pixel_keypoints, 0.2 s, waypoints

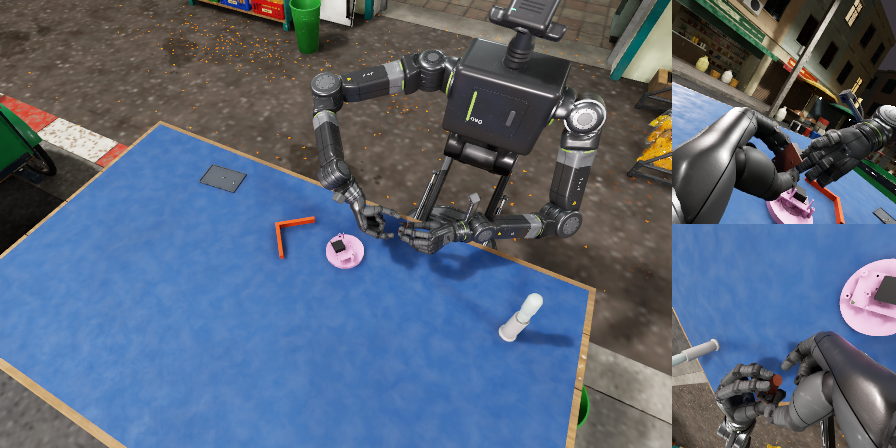R 162 4 1106, 97 23 2, -21 84 50, 30, tips 15 15 125, 15 78 126, 6 43 74, -10 40 66, -21 39 60. L 197 15 1109, -93 -17 33, 37 -47 80, 18, tips 15 -29 124, 23 -61 125, 6 -63 126, -10 -41 65, -22 -40 58. Base. Camera 1065, -1 -59 -81

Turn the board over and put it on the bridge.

R515486500559487498553514502t501500500i500500500m500500500r500500500l500500500 L610517500569502497566510503t500498500i500500500m500502499r500500499l501500500 B500500500
